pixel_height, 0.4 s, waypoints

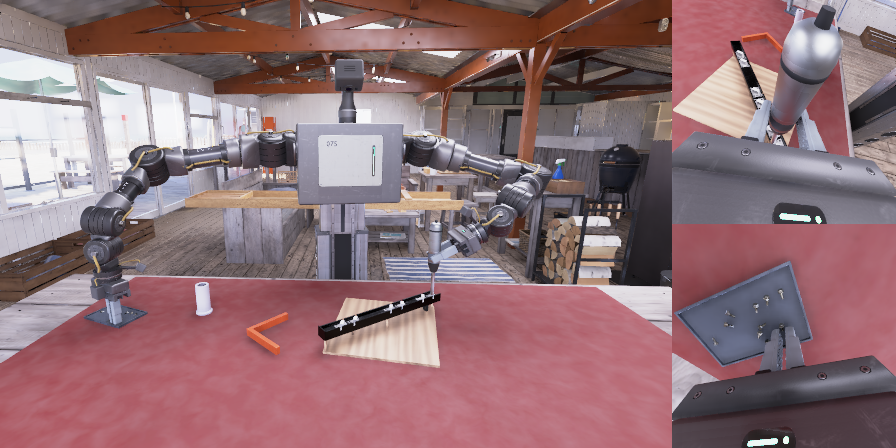R -630 512 957, 0 100 0, 86 0 -51, 7. L 282 345 1011, -87 49 -2, -2 0 100, 35. Base. Camera 527, 0 24 97, 100 0 0

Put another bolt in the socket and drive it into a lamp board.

R115317015500500500493 L433255183500500500465 B500500500
